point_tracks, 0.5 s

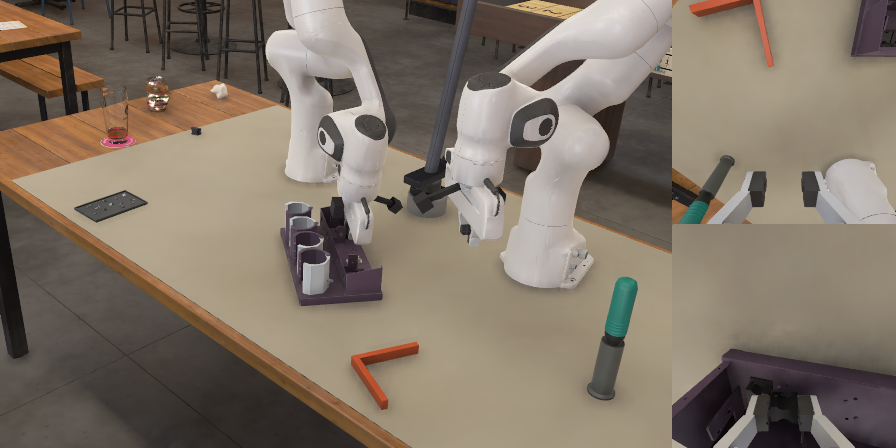R 34 10 1812, -14 76 64, 20 65 -73, 22. L 239 16 1414, -4 89 46, -19 -46 87, 29. Camera 888, 4 -89 -46
0: (357.8, 186.2, 1.735)
1: (347.8, 221.3, 1.828)
2: (351.7, 233.5, 1.797)
10: (476.5, 170.4, 1.359)
11: (463.9, 225.7, 1.436)
12: (473.3, 238.6, 1.393)

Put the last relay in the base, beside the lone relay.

0: (357.3, 187.9, 1.737)
1: (347.6, 224.1, 1.826)
2: (350.8, 234.0, 1.801)
10: (476.6, 170.4, 1.359)
11: (464.0, 225.7, 1.435)
12: (473.4, 238.6, 1.393)
